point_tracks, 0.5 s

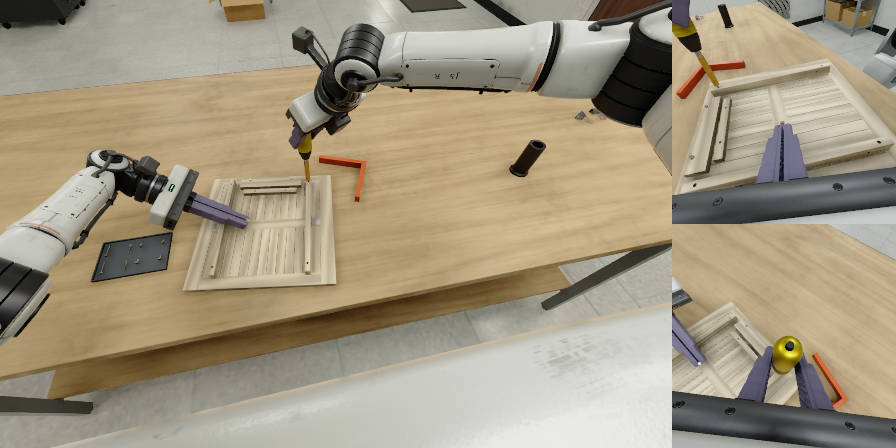R -71 -185 595, -40 10 91, 74 -55 39, 32. L -215 -6 633, 82 36 44, -5 82 -57, 2. Base. Head -12 55. Camera 543, 0 -57 -82
0: (321.5, 110.1, 0.485)
1: (291.9, 142.0, 0.584)
2: (311.2, 131.5, 0.605)
10: (185.0, 199.5, 0.580)
11: (239.5, 224.4, 0.627)
12: (241.9, 216.7, 0.640)
base: (0.000, 0.000, 0.000)
head: (-0.210, 0.959)

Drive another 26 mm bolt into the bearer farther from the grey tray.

0: (321.9, 112.0, 0.488)
1: (298.6, 140.1, 0.594)
2: (305.9, 136.1, 0.602)
10: (186.2, 201.0, 0.583)
11: (240.5, 225.5, 0.630)
12: (242.6, 218.3, 0.642)
